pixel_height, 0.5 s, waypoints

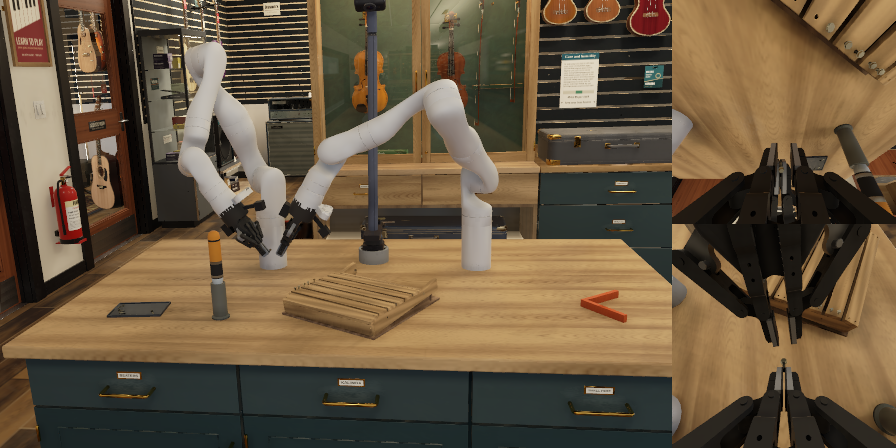R -232 490 1715, 58 81 -8, -25 8 -97, 2. L -167 485 1701, -49 87 7, -13 0 -99, 14. Camera 633, -1 24 97, 100 4 0

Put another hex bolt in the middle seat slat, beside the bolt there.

R266254122490488497498 L282246147
